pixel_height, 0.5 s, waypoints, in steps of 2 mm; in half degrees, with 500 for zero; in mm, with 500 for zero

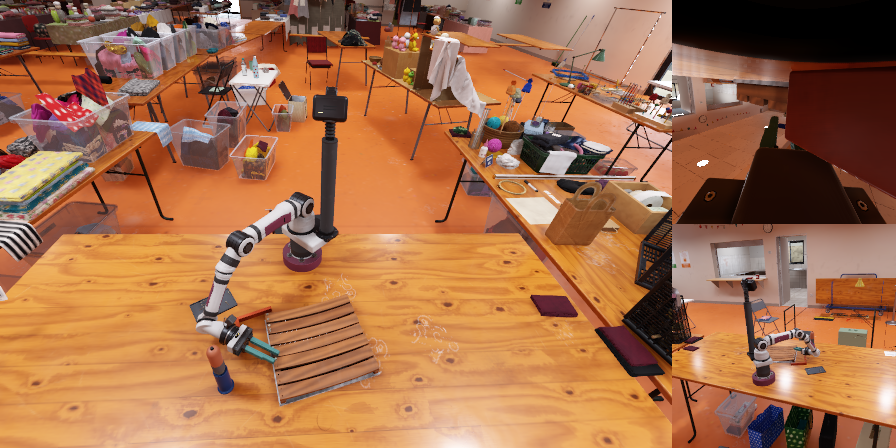R -149 920 495, 92 12 -36, 37 -2 93, 16. Camera 979, 3 62 78, 100 -5 0

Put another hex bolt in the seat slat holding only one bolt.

R264344039486493519500
